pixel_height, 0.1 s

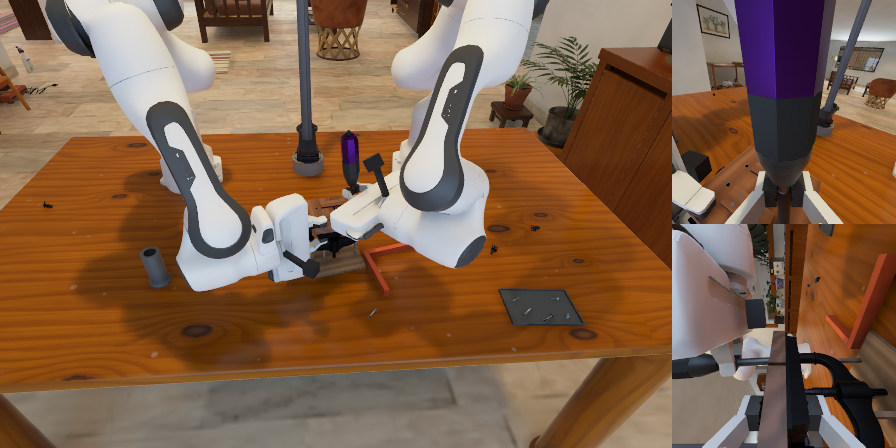R -26 537 641, 89 0 46, 0 100 0, 34. L 41 463 685, -67 7 74, 73 -11 67, 10. Camera 669, 1 63 78, 100 -1 0

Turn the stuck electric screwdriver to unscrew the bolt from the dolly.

R320229134500500500466 L352190205499481501490
